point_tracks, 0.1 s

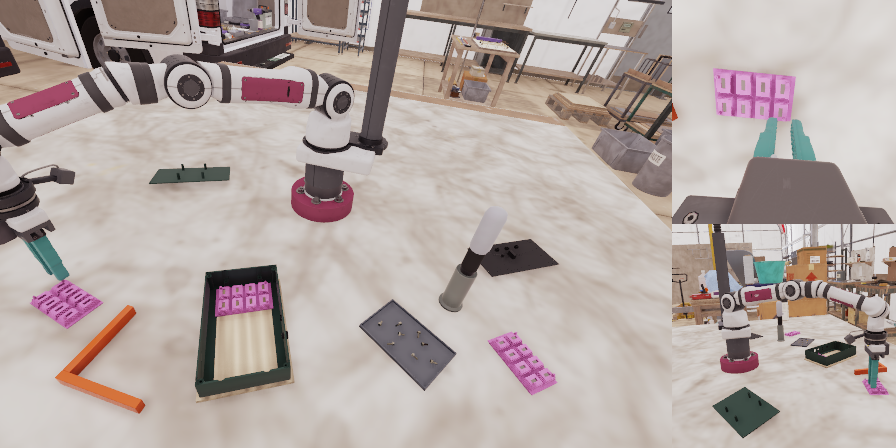R -499 82 552, -10 78 62, -90 -34 29, 16. Camera 1258, 10 -78 -62
0: (18.5, 215.6, 0.477)
1: (61.4, 272.8, 0.547)
2: (48.6, 265.2, 0.557)

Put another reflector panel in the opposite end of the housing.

0: (23.7, 222.3, 0.486)
1: (65.1, 277.6, 0.556)
2: (52.5, 270.1, 0.566)
